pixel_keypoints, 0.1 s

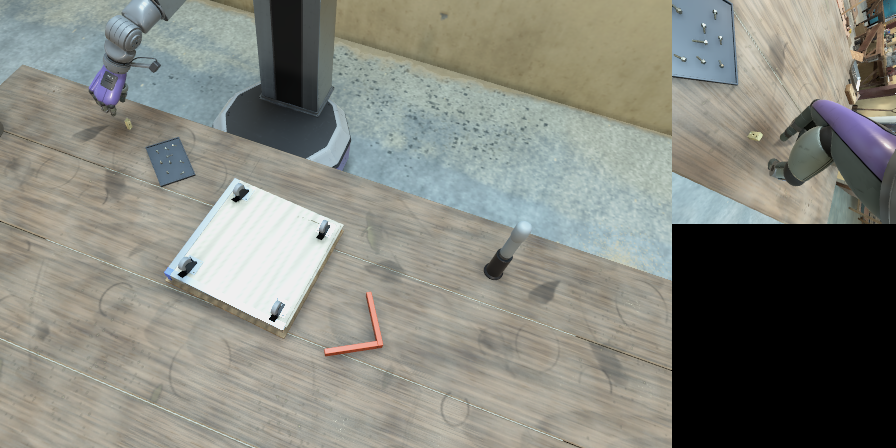R -602 -324 1383, -27 17 95, -40 87 -28, 15, tips 15 23 122, 15 70 123, 7 36 86, -8 31 78, -18 32 71. Base. Camera 1107, 5 -53 -85

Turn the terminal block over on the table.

R266289501282318501278329502t501504499i501495500m500499500r500500500l500500500 B500500500
